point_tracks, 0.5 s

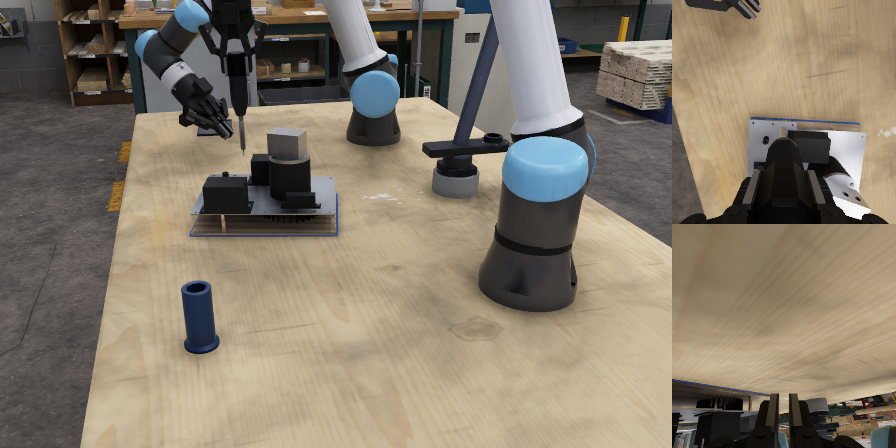R -275 -232 1537, 66 75 -7, 56 -43 71, 8. L -198 -320 1256, 2 90 43, 100 -5 5, 34. Camera 510, 0 -91 -41
0: (190.2, 91.7, 1.545)
1: (218.2, 129.7, 1.527)
2: (226.0, 126.0, 1.547)
10: (230.0, -1.5, 1.204)
11: (249.2, 61.7, 1.257)
12: (222.0, 62.7, 1.255)

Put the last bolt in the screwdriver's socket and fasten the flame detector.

0: (196.8, 76.3, 1.628)
1: (212.7, 120.4, 1.627)
2: (222.3, 116.8, 1.641)
10: (231.5, 8.9, 1.176)
11: (249.4, 73.1, 1.228)
12: (226.7, 74.2, 1.226)
